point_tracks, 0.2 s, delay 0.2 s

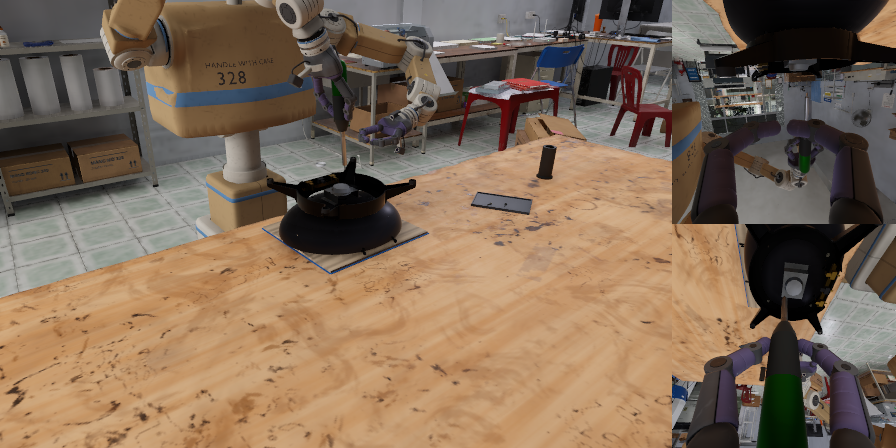R 9 -236 1071, 32 69 65, -68 -32 67, 26, tips 0 -22 146, 0 21 146. L 78 -202 1253, -67 47 -57, 73 29 -62, 6, tips 0 11 130, 0 -11 131. Base. Camera 542, 0 -90 -43
0: (320.3, 60.5, 0.993)
1: (347.0, 113.3, 1.055)
2: (332.1, 109.6, 1.086)
3: (0.000, -0.022, 0.146)
4: (0.000, 0.021, 0.146)
10: (395.6, 124.1, 1.322)
11: (370.6, 142.5, 1.246)
12: (362.6, 140.6, 1.261)
13: (0.000, 0.011, 0.130)
14: (0.000, -0.011, 0.131)
base: (0.000, 0.000, 0.000)

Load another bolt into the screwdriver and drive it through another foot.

0: (306.0, 63.7, 0.921)
1: (332.1, 122.8, 0.976)
2: (324.5, 119.2, 1.001)
3: (0.000, 0.006, 0.133)
4: (0.000, -0.018, 0.124)
10: (395.6, 124.1, 1.322)
11: (370.6, 142.5, 1.246)
12: (362.6, 140.5, 1.261)
